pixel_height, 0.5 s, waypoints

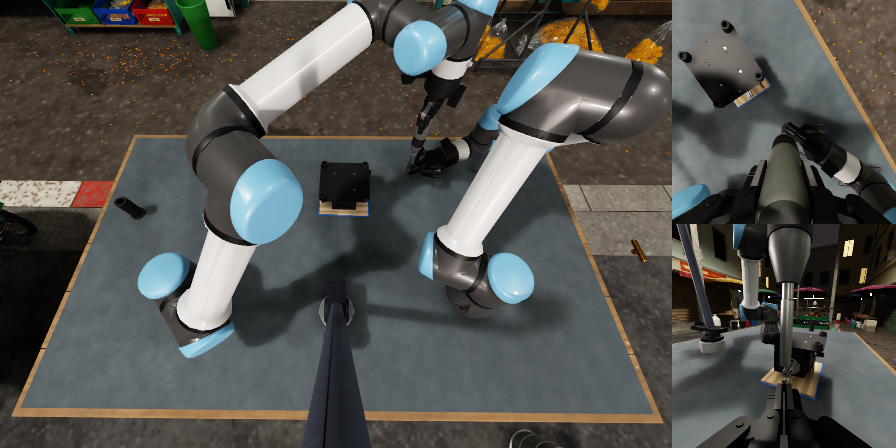R 264 734 553, -92 10 -37, -38 -3 93, 2. L 240 519 544, 0 100 0, 56 0 83, 36. Camera 842, 0 90 43, 100 0 0

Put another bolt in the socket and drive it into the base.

R412168108496501500498 L426123317500496500491
